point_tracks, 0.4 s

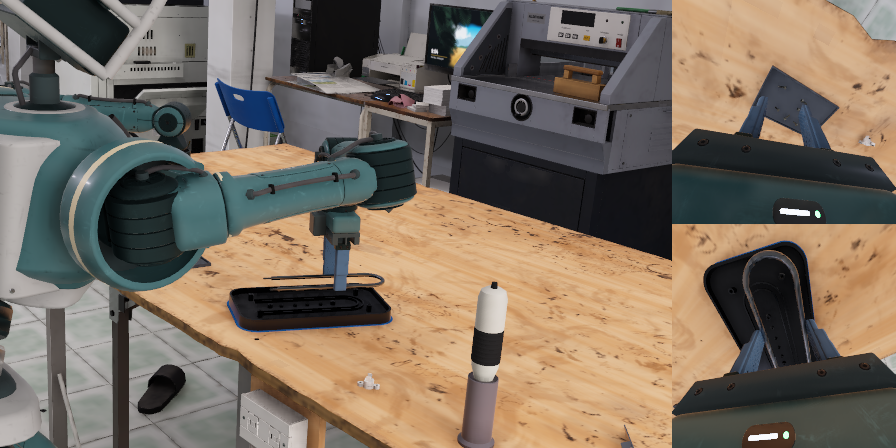R -3 89 1543, -5 96 28, 27 29 -92, 59. L -316 6 1742, -6 96 27, -78 -22 59, 44. Base. Camera 592, 6 -96 -28
0: (337.3, 207.2, 1.509)
1: (327.4, 267.4, 1.579)
2: (339.8, 283.3, 1.506)
10: (170.9, 165.2, 1.709)
11: (159.1, 222.7, 1.761)
12: (181.6, 230.0, 1.723)
base: (0.000, 0.000, 0.000)

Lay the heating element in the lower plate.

0: (316.8, 214.0, 1.532)
1: (308.0, 274.2, 1.596)
2: (318.3, 287.8, 1.534)
10: (150.2, 155.1, 1.788)
11: (137.5, 210.8, 1.836)
12: (162.5, 216.7, 1.807)
